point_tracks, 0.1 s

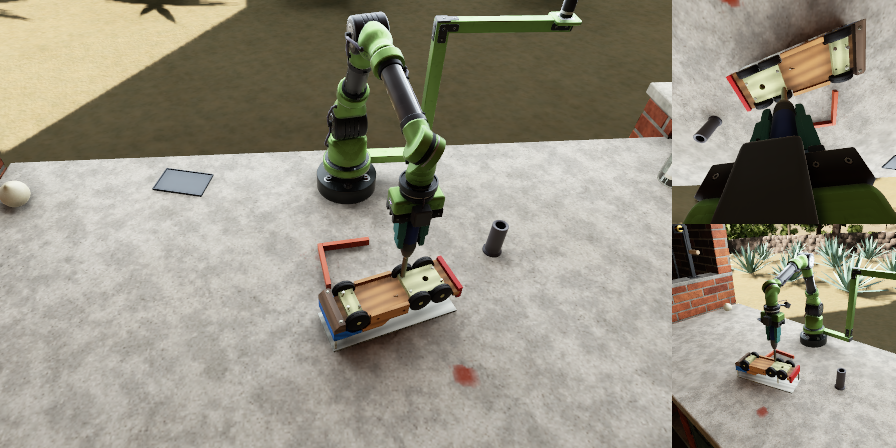R 146 28 960, 0 70 71, -98 13 -14, 33. Camera 1685, 1 -70 -71
0: (415.8, 191.9, 0.875)
1: (421.0, 235.5, 0.964)
2: (395.6, 239.1, 0.956)

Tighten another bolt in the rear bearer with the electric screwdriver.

0: (415.2, 194.4, 0.880)
1: (418.1, 238.0, 0.968)
2: (397.7, 240.9, 0.962)
